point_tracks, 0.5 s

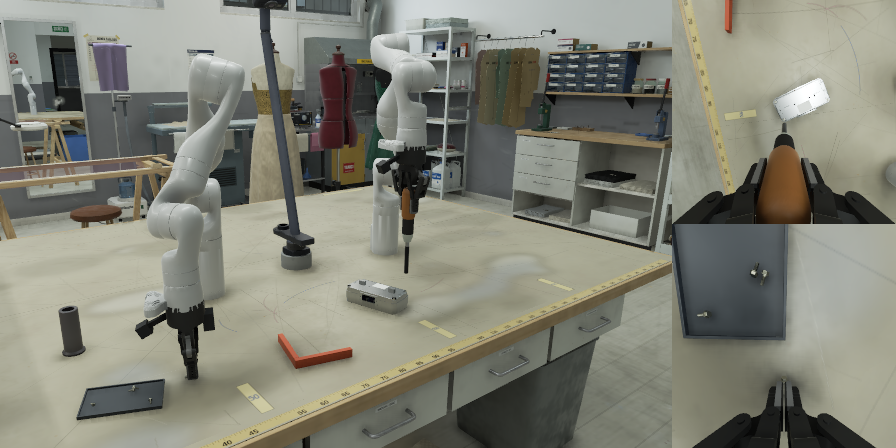R -295 292 1096, 3 96 27, -26 -26 93, 1. L 187 -55 1370, 0 96 27, -47 -24 85, 36. Camera 599, 0 -96 -27
0: (184.8, 312.2, 1.063)
1: (191.0, 368.6, 1.086)
2: (190.9, 363.3, 1.106)
10: (409.8, 154.8, 1.338)
11: (401.7, 199.4, 1.394)
12: (414.5, 203.8, 1.346)

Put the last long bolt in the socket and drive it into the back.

0: (185.0, 309.6, 1.062)
1: (191.3, 365.9, 1.085)
2: (191.1, 361.0, 1.104)
10: (409.8, 154.3, 1.337)
11: (403.5, 199.6, 1.386)
12: (412.6, 202.7, 1.353)
